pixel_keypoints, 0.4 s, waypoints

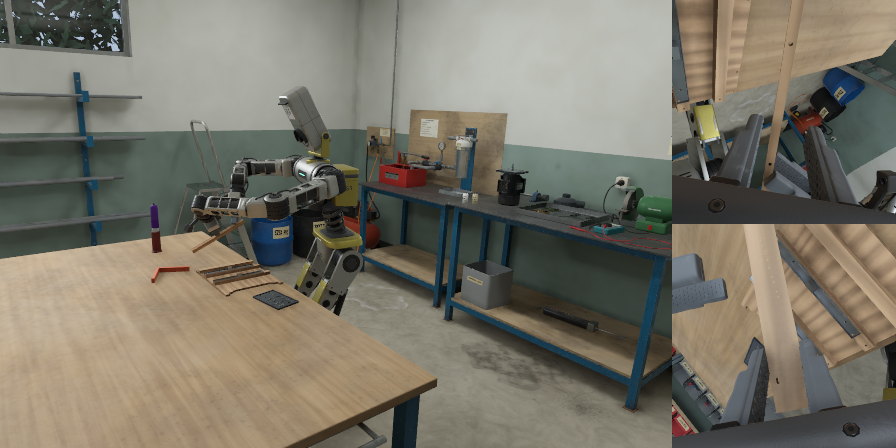R -427 -2 2005, 2 90 -43, 0 43 90, 26. L -493 20 1928, 1 43 90, -52 -77 37, 35. Base. Camera 708, 3 -97 -25

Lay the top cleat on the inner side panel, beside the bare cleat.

R401459500398495503400500498 L371488505377502503381514505 B500500500
